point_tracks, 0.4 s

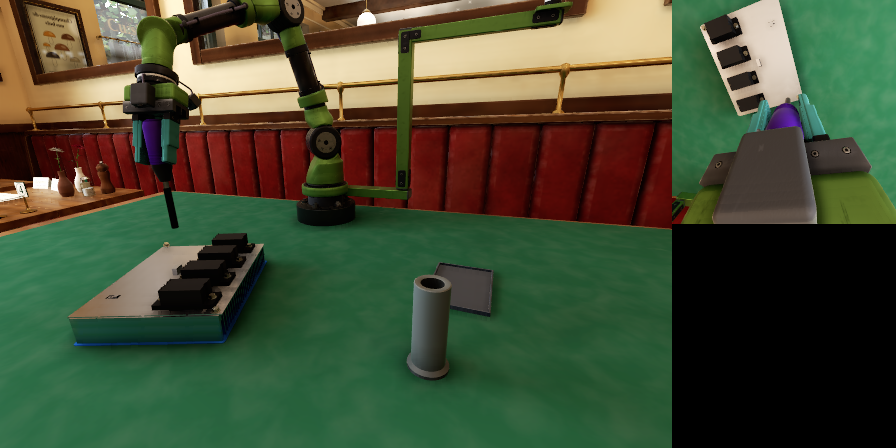R -322 -120 591, 0 100 -2, -99 0 13, 41. Camera 283, -4 -95 -31
0: (156.1, 89.3, 0.594)
1: (170.8, 155.5, 0.587)
2: (139.6, 156.4, 0.595)

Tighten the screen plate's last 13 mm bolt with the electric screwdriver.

0: (144.4, 97.8, 0.606)
1: (148.8, 163.0, 0.602)
2: (138.1, 163.3, 0.605)
